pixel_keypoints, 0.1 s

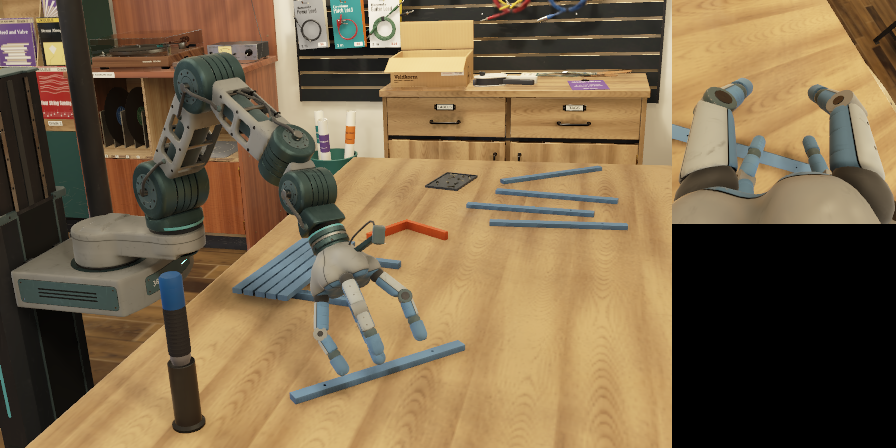R 56 178 1182, 38 88 -29, -92 39 -4, 104, tips 0 -67 163, 56 0 164, 0 56 164, -55 0 164. Base. Camera 1400, -5 -94 -32

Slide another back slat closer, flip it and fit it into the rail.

R510564499567660520505692502t500512498i482500496m500482496r518500496 B500500500
